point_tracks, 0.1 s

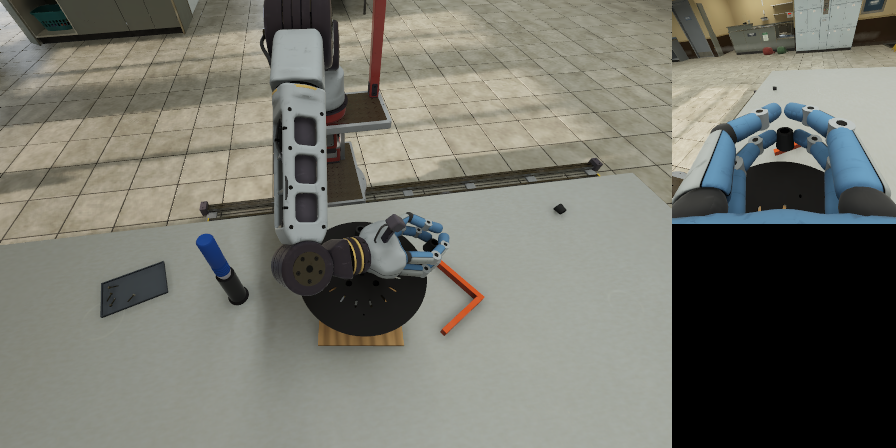R 176 28 546, 90 -13 41, 35 78 -52, 2, tips 18 -10 145, 18 8 144, -18 17 147, -18 -16 147. Base. Camera 672, -3 -62 -78
0: (376.3, 250.1, 0.497)
1: (430.0, 233.8, 0.552)
2: (436.4, 243.8, 0.540)
3: (0.018, -0.010, 0.145)
4: (0.018, 0.008, 0.144)
5: (-0.018, 0.017, 0.147)
6: (-0.018, -0.016, 0.147)
base: (0.000, 0.000, 0.000)

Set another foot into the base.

0: (359.5, 257.0, 0.498)
1: (418.9, 240.6, 0.542)
2: (424.8, 250.5, 0.529)
5: (-0.018, 0.009, 0.144)
6: (-0.018, -0.008, 0.144)
